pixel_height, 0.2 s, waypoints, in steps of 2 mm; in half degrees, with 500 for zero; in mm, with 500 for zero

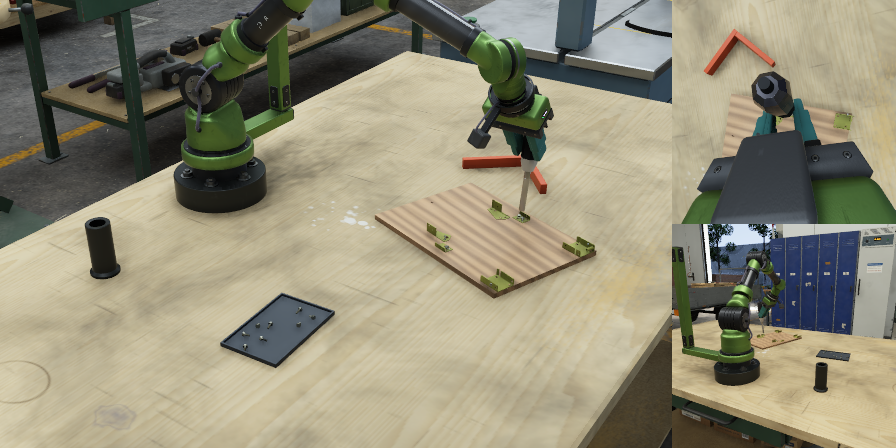R 307 602 1345, 34 84 44, 79 0 -61, 28. Camera 1503, -1 48 88, 100 2 0

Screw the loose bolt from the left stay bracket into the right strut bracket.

R532145451490491507472
